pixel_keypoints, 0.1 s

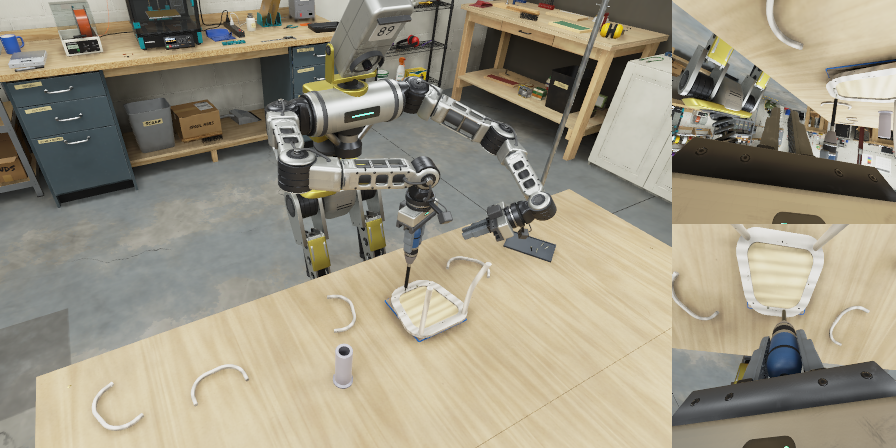R 198 50 1124, -2 80 60, -66 44 -61, 35. L 377 26 1257, -81 35 47, -20 58 -79, 13. Base. Camera 907, 2 -80 -60

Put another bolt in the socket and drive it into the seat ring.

R580471500579522498569534503 L670490500 B500500500
